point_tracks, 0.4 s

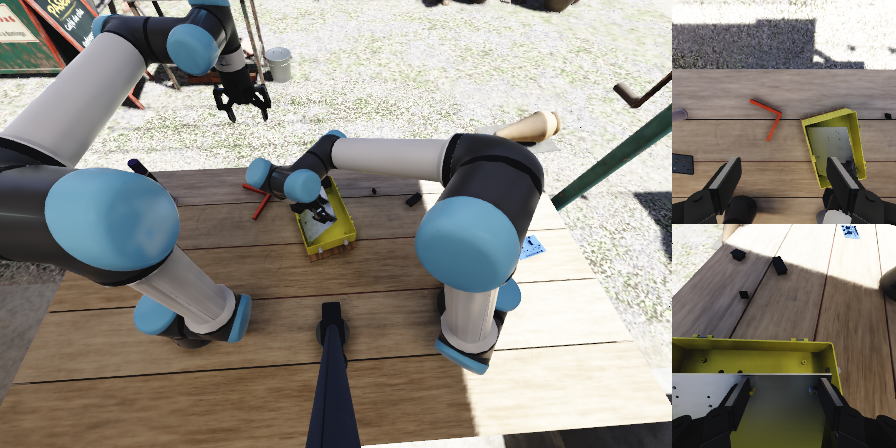R -32 -49 844, 58 28 77, 34 77 -54, 70. L -258 -316 748, 0 50 86, 100 -5 3, 85. Camera 847, 0 -50 -87
0: (301.1, 195.2, 0.752)
1: (321.3, 198.7, 0.869)
2: (329.9, 218.7, 0.820)
10: (233.9, 75.4, 0.644)
11: (265.9, 115.5, 0.750)
12: (230.0, 117.0, 0.746)

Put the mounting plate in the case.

0: (318.8, 194.6, 0.765)
1: (329.0, 202.6, 0.888)
2: (336.9, 220.7, 0.848)
10: (233.9, 75.4, 0.644)
11: (265.8, 115.5, 0.749)
12: (230.0, 117.0, 0.746)
